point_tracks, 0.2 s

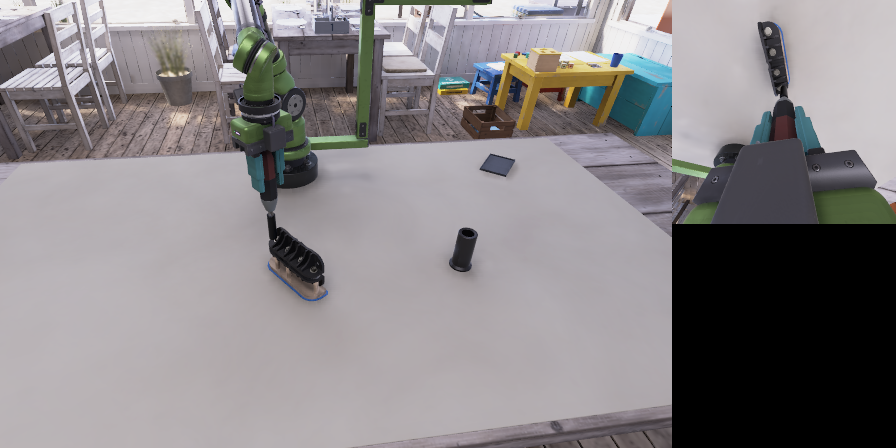R -126 -81 767, -1 80 59, -74 40 -55, 32. Camera 604, 1 -80 -60
0: (260.3, 117.0, 0.695)
1: (278.1, 174.5, 0.781)
2: (254.9, 184.0, 0.753)

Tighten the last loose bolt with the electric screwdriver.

0: (263.6, 116.2, 0.698)
1: (274.2, 176.3, 0.775)
2: (265.2, 180.0, 0.764)
